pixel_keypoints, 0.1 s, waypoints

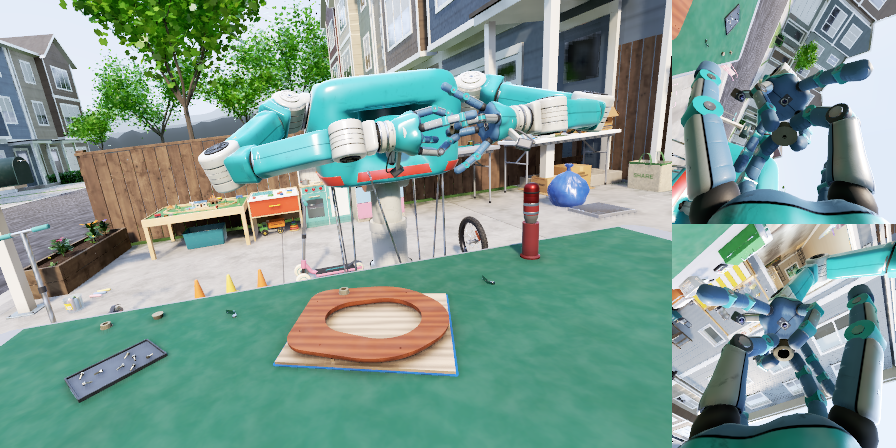R 231 -189 701, 98 -15 11, -15 -99 1, 20, tips 0 -17 123, 83 0 118, 0 17 123, -83 0 118. L 228 -189 701, -98 16 -12, 12 -3 -99, 19, tips 0 17 111, 82 0 118, 0 -15 111, -85 0 117. Base. Camera 382, -12 -96 -25

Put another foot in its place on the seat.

R557367497615366499613347499t500505498i500500500m500493497r500500500 L669346500619352496610362504t500501500i500500500m500498500r499500500
